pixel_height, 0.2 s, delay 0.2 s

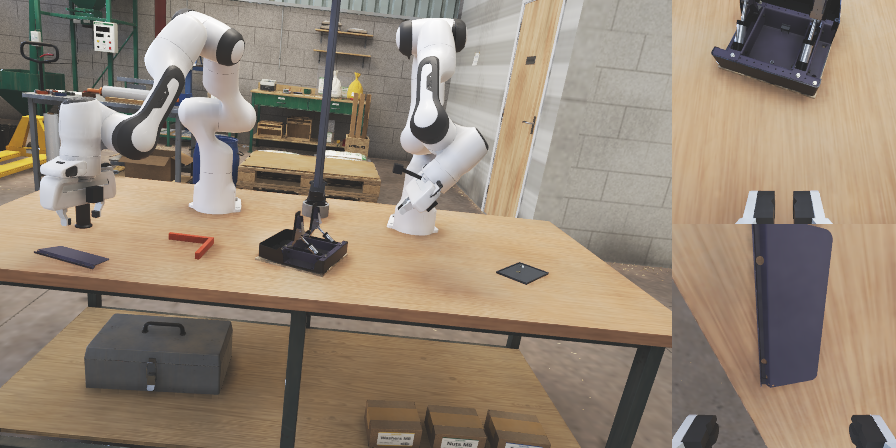R -588 411 1172, -2 100 -3, 33 4 94, 80. L 223 350 1327, -64 77 2, 3 0 100, 11. Camera 527, 3 30 95, 99 -10 0

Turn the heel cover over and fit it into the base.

R083230078500501500500
